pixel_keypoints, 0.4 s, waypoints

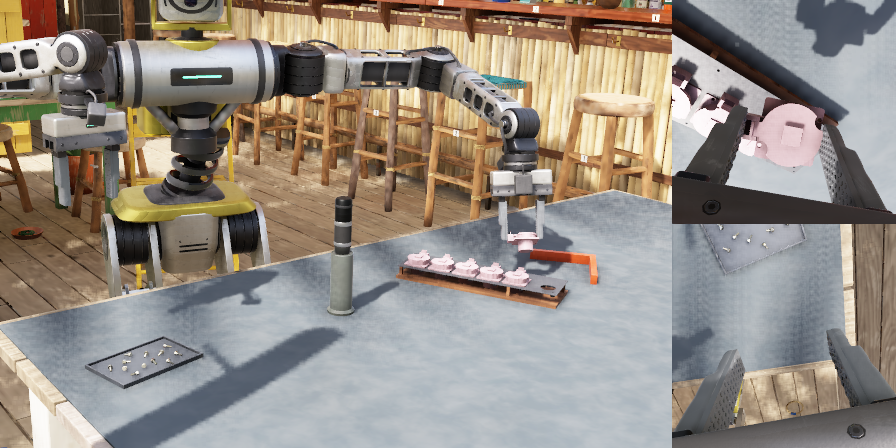R -370 -46 1315, -2 96 28, -76 17 -63, 64. L 357 18 1686, 4 100 8, 100 -3 -7, 55. Base. Camera 589, 2 -96 -29

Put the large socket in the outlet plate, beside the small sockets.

R249334500 L685424486707517478675519496 B500500500
